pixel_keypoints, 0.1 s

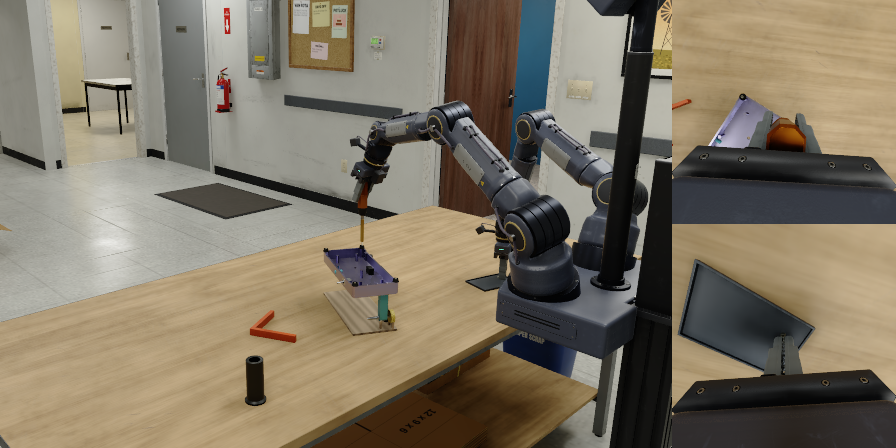R 551 170 2198, -1 96 28, 43 -25 87, 2. L 74 -83 2018, -29 78 55, 72 -20 67, 29. Base. Camera 793, 1 -96 -28

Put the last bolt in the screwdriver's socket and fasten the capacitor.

R667523500663577498665573502 L536410500526459495521460505
